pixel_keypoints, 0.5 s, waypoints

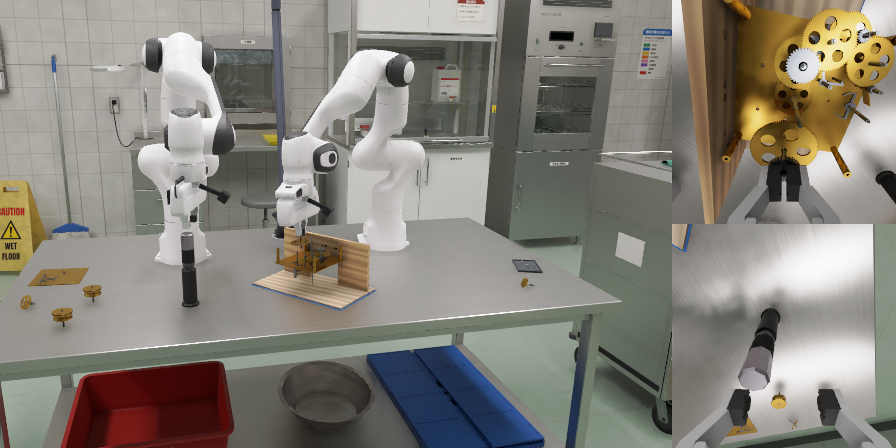R -381 -9 1587, -1 96 26, -7 26 -96, 52. L -104 20 1790, 3 97 23, -41 22 -88, 3. Camera 663, 2 -96 -26

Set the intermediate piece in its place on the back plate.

R352426500 L463461502462522499468518504
